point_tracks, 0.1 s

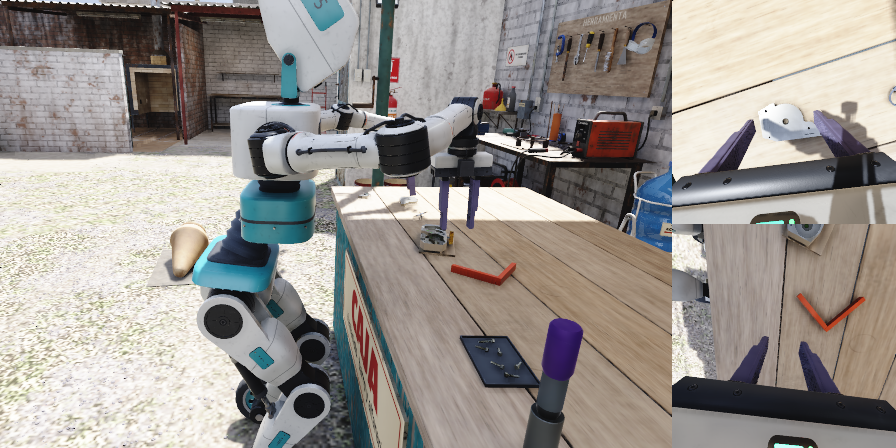R 287 -2 1043, 2 95 32, 100 -3 3, 53. L 317 -145 1848, 14 95 29, -6 30 -95, 101. Base. Camera 479, 3 -95 -31
0: (459.3, 172.6, 1.005)
1: (440.6, 222.7, 1.042)
2: (470.9, 221.7, 1.044)
10: (407.8, 160.5, 1.814)
11: (411.8, 191.9, 1.791)
12: (408.9, 185.5, 1.906)
base: (0.000, 0.000, 0.000)

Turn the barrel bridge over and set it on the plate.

0: (459.3, 172.6, 1.005)
1: (440.5, 222.6, 1.042)
2: (470.9, 221.7, 1.044)
10: (407.7, 164.1, 1.820)
11: (411.8, 195.5, 1.798)
12: (408.9, 188.6, 1.913)
